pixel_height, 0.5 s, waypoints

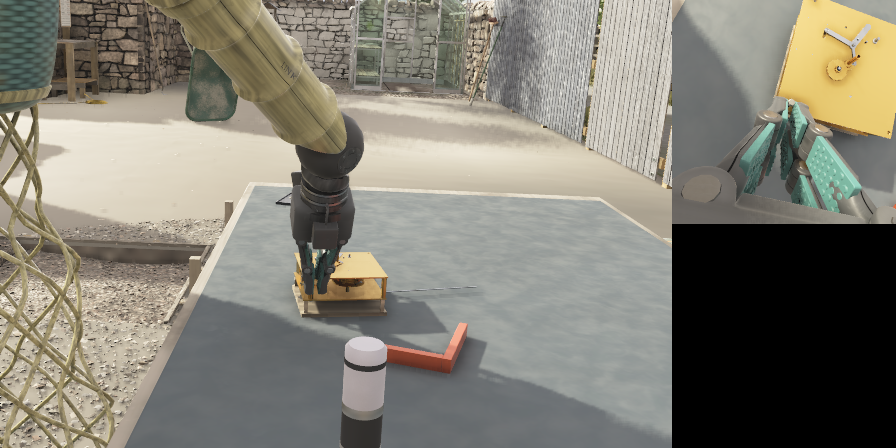R -15 352 1029, -6 90 43, 99 -1 16, 6. Camera 428, 1 26 97, 100 -5 0

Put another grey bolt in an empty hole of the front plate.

R314275073503499501494
